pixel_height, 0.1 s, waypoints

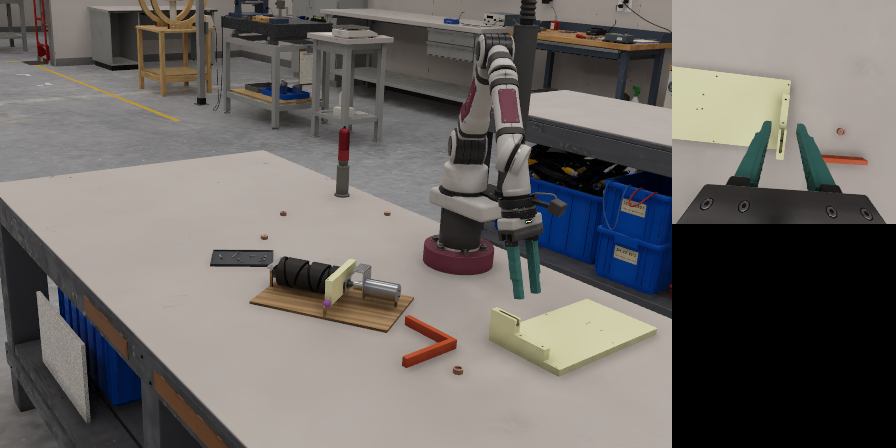R 372 568 1334, 17 96 -21, -79 0 -62, 36. Camera 699, 1 32 95, 100 -4 0

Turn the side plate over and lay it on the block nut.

R533292132516501513500
